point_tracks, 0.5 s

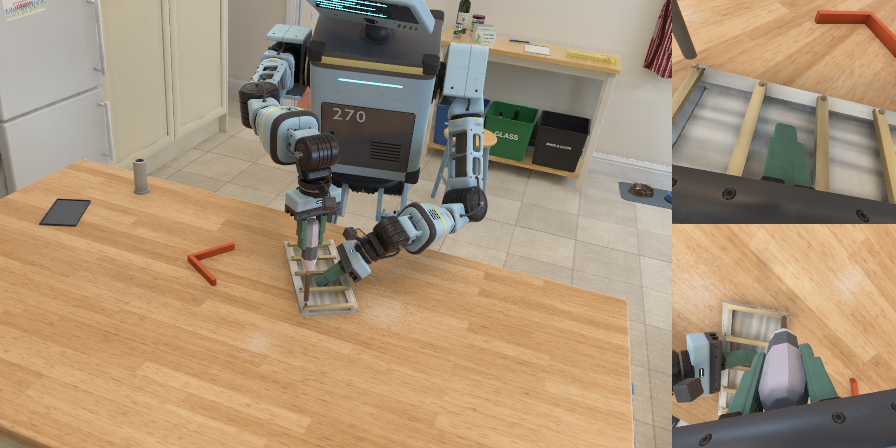R -56 36 1380, -8 87 48, -81 22 -54, 33. L -37 141 1567, -82 55 12, -21 -49 85, 0. Base. Camera 1665, 8 -87 -48
0: (312.9, 190.1, 1.322)
1: (319.4, 236.7, 1.395)
2: (299.0, 242.6, 1.366)
10: (360.2, 253.5, 1.553)
11: (319.1, 278.0, 1.576)
12: (320.7, 282.5, 1.559)
base: (0.000, 0.000, 0.000)

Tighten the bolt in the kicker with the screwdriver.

0: (312.9, 191.2, 1.323)
1: (313.6, 239.9, 1.385)
2: (305.1, 241.4, 1.377)
10: (360.2, 254.7, 1.555)
11: (319.5, 279.4, 1.579)
12: (320.9, 284.0, 1.562)
